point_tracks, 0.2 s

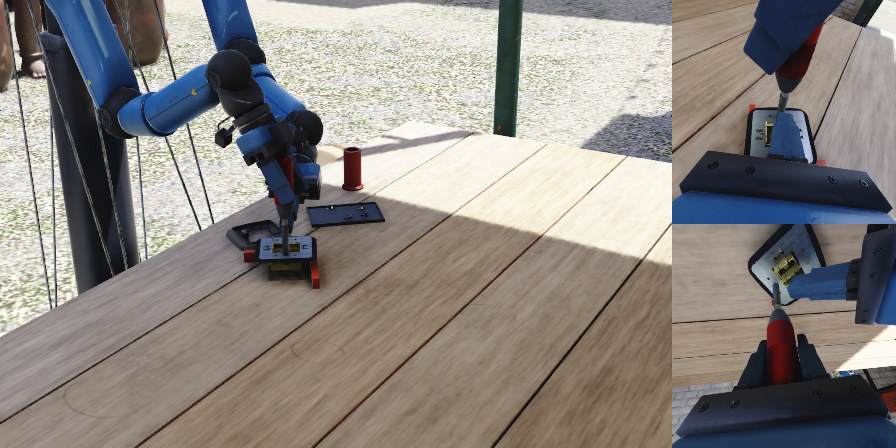R -73 -56 1591, 46 87 17, 41 -37 83, 38. L -88 0 1664, -12 81 -57, -99 -4 14, 0. Base. Camera 740, -2 -92 -39
0: (257.8, 127.0, 1.571)
1: (283.9, 196.0, 1.567)
2: (299.0, 184.2, 1.615)
10: (295.0, 170.2, 1.733)
11: (279.9, 222.7, 1.666)
12: (291.0, 223.2, 1.663)
base: (0.000, 0.000, 0.000)

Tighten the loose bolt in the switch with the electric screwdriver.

0: (257.8, 128.3, 1.571)
1: (285.2, 196.2, 1.571)
2: (297.8, 186.5, 1.611)
10: (296.5, 174.3, 1.735)
11: (279.8, 226.4, 1.667)
12: (290.8, 227.0, 1.664)
